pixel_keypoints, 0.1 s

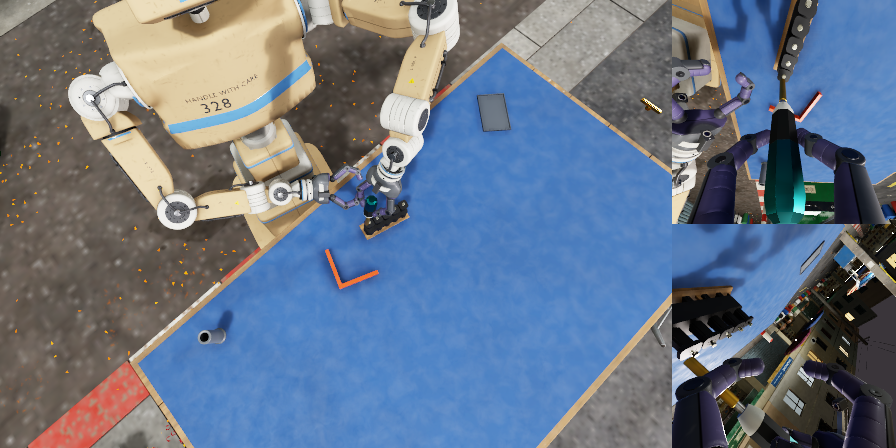R 76 -109 1023, 98 -8 16, 2 -85 -53, 40, tips 0 -29 130, 0 28 131. L 90 -42 929, -21 51 84, 75 63 -19, 23, tips 0 20 146, 0 -20 146. Base. Camera 1136, -5 -28 -96

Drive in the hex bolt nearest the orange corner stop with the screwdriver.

R484446500525454498526430502i500500500 L548431490537478493529468490t500475488i500537480
